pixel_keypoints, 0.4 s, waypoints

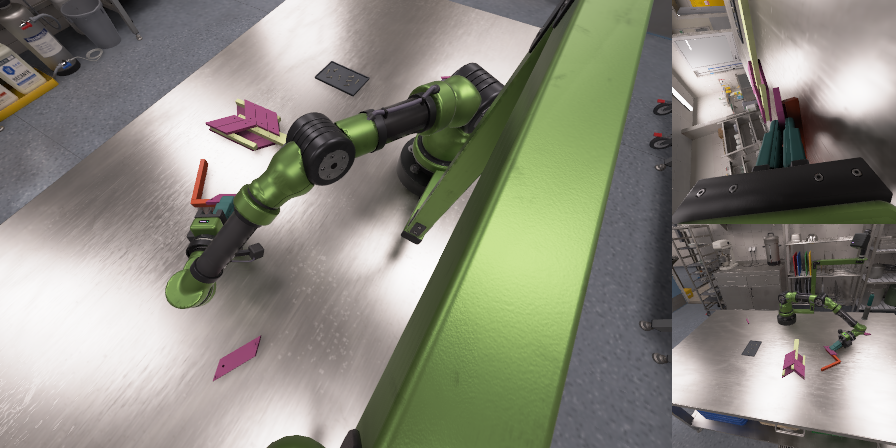R -248 -46 555, -4 -71 71, 1 71 71, 8. Camera 1282, 0 -40 -92

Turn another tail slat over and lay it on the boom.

R371499419389449468391461454
